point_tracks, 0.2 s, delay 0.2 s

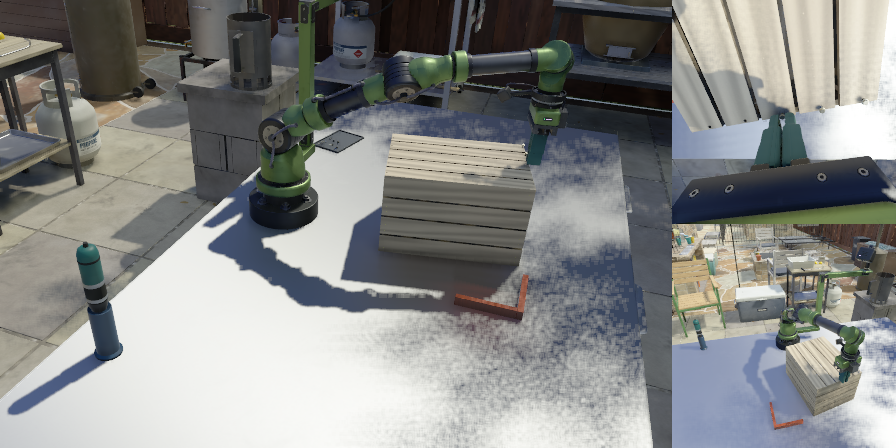R 434 -145 1311, -4 86 52, 16 -51 85, 6. Camera 745, 3 -86 -51
0: (545.0, 104.4, 1.249)
1: (533.7, 159.4, 1.300)
2: (532.2, 154.5, 1.323)

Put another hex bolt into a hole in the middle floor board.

0: (545.0, 104.4, 1.249)
1: (534.1, 160.8, 1.294)
2: (531.8, 153.1, 1.329)
